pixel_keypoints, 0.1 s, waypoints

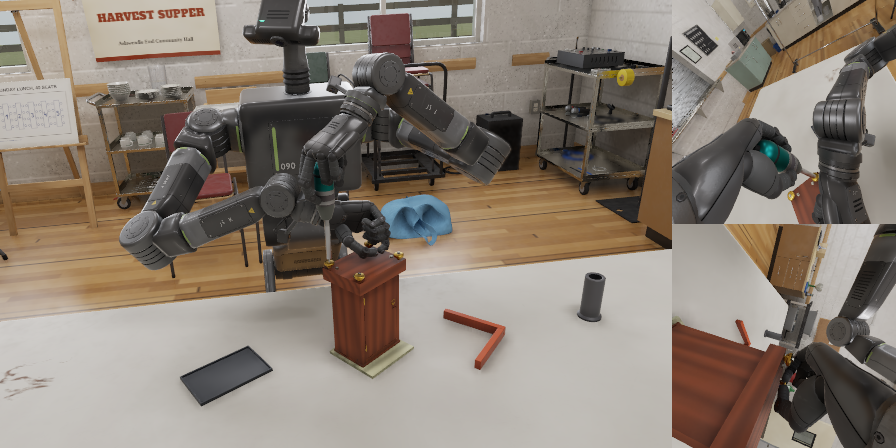R 86 57 995, 61 68 -40, 73 -30 62, 0, tips 17 37 106, 18 57 108, 6 43 74, -10 40 66, -21 39 60. L -19 -54 923, 0 92 39, 79 -24 56, 26, tips 15 -28 124, 24 -67 125, 6 -70 126, -10 -43 56, -21 -42 51. Base. Camera 654, -5 -92 -40

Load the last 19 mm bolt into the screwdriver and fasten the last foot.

R505481500541547500548542500t500501500i500500500m500499499r500500499l500500499 L487354502495453498480459507t502472489i498512497m500517494r500500500l500500500 B500500500
